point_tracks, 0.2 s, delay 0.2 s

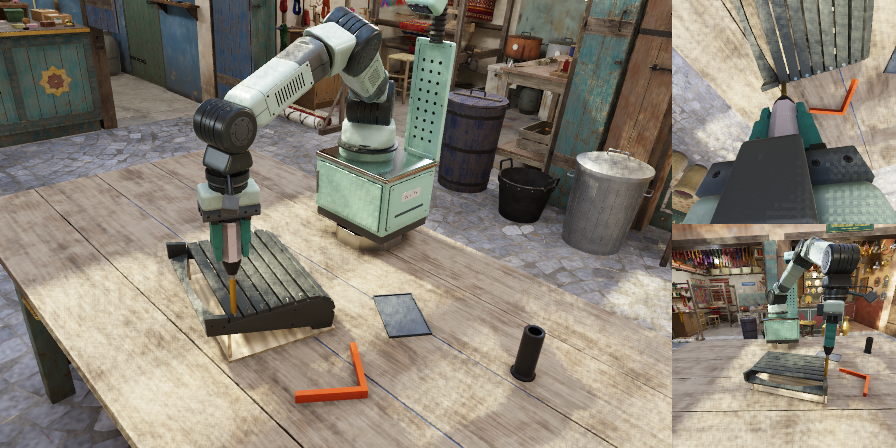R -183 44 891, -6 87 49, 92 -14 37, 35. Camera 713, 5 -88 -47
0: (227.2, 186.0, 0.832)
1: (214.2, 251.1, 0.881)
2: (245.6, 245.9, 0.901)

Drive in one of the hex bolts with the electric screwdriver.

0: (228.2, 185.0, 0.836)
1: (225.2, 248.1, 0.891)
2: (236.7, 246.6, 0.897)
